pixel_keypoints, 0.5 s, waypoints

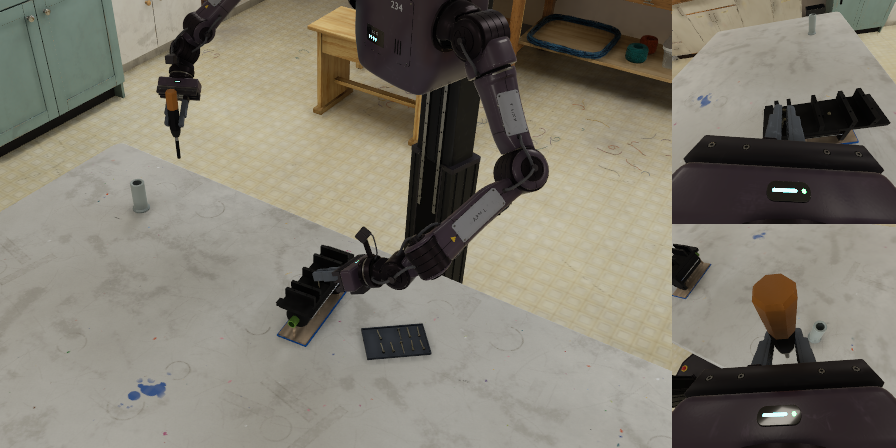R -438 -277 2149, -10 97 -22, -99 -8 8, 28. L -34 113 1764, -81 9 58, 53 -31 79, 6. Base. Camera 1332, 1 -79 -61

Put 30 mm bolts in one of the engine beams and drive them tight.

R345285500342346500335346499 L509598517463574502460581506 B500500500
